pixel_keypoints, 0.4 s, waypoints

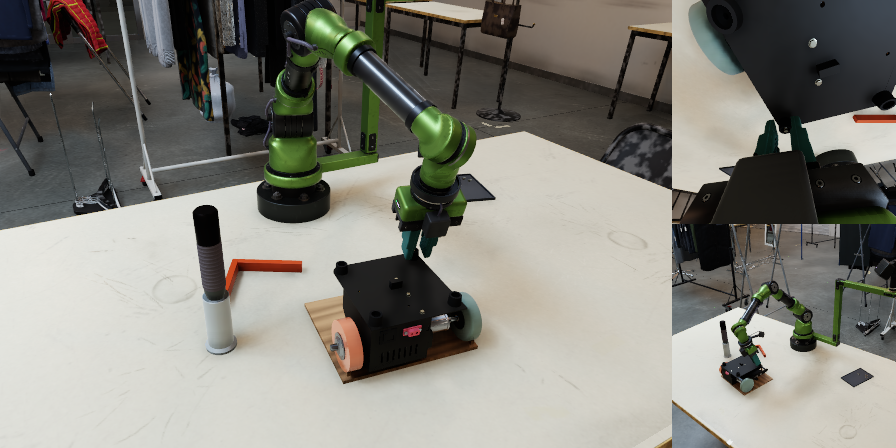R 130 38 834, -7 66 75, -98 10 -18, 20. Camera 557, 2 -87 -49

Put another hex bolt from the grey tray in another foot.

R594454499589531498570534500
